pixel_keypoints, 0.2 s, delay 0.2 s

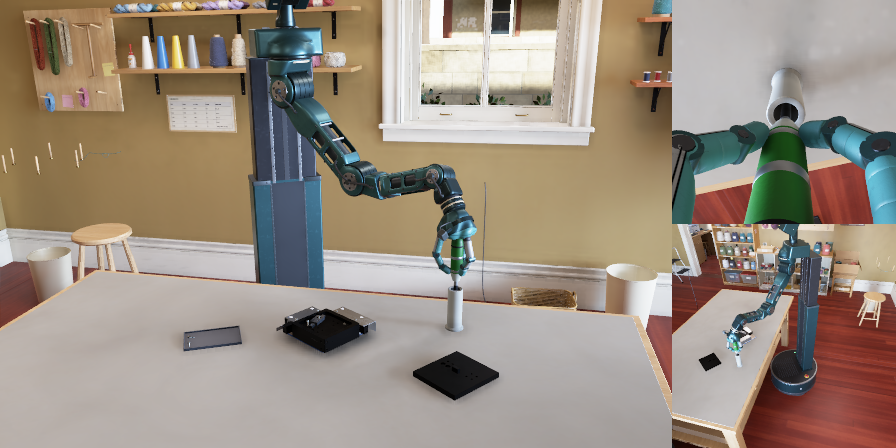R 313 116 1640, 5 95 30, -47 -24 85, 24, tips 0 -21 151, 18 10 151, -17 10 151. Base. Camera 1548, -3 -95 -30

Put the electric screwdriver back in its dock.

R619516506622584510614579502t500522489i472483481m528483480 B500500500
